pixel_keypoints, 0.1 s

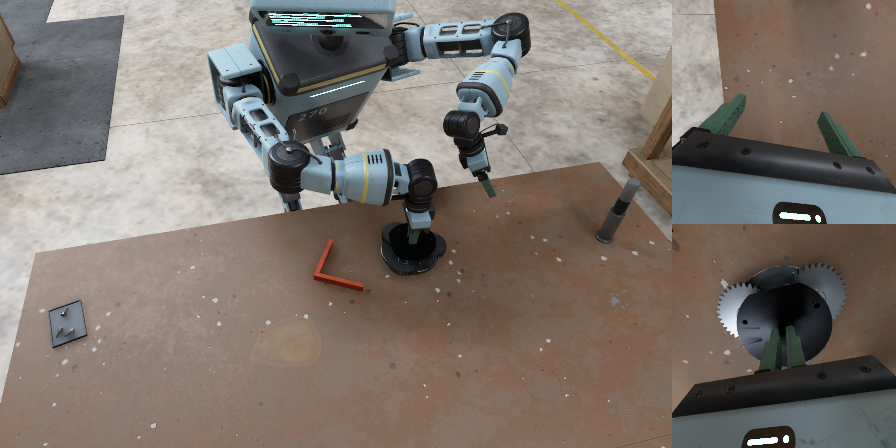R 202 35 1360, 1 68 73, -10 -72 68, 8. L 427 -125 1436, 51 62 60, -7 72 -69, 101. Base. Camera 1078, -1 -69 -73

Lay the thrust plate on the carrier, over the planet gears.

R578471502575523504574515499 L636387500654454500648411500
